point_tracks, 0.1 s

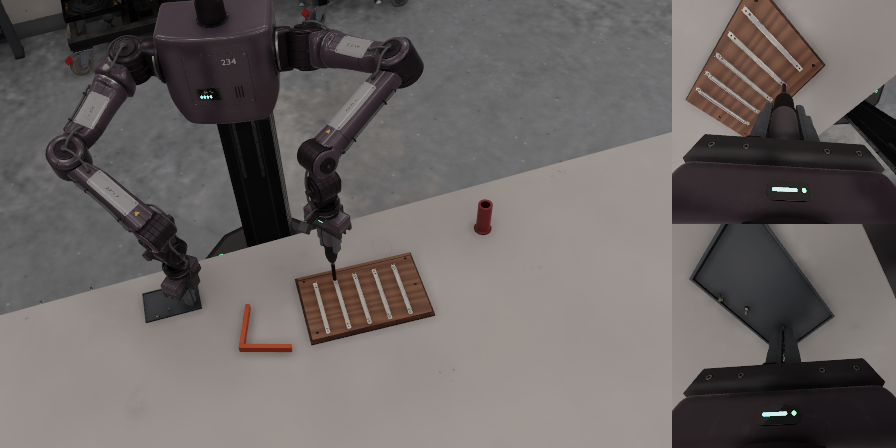R -383 198 1935, 9 67 74, 38 -71 59, 2. L -14 50 1831, 7 67 74, -78 -42 46, 31. Base. Camera 2324, -7 -66 -75
0: (177.7, 270.1, 1.846)
1: (187.1, 301.6, 1.928)
2: (191.2, 295.2, 1.941)
10: (325.4, 210.3, 1.742)
11: (321.2, 238.7, 1.843)
12: (337.3, 247.7, 1.820)
base: (0.000, 0.000, 0.000)

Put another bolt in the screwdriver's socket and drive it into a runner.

0: (177.7, 270.5, 1.847)
1: (187.2, 301.7, 1.930)
2: (191.0, 295.8, 1.942)
10: (325.7, 210.8, 1.744)
11: (326.2, 241.9, 1.838)
12: (332.4, 245.4, 1.829)
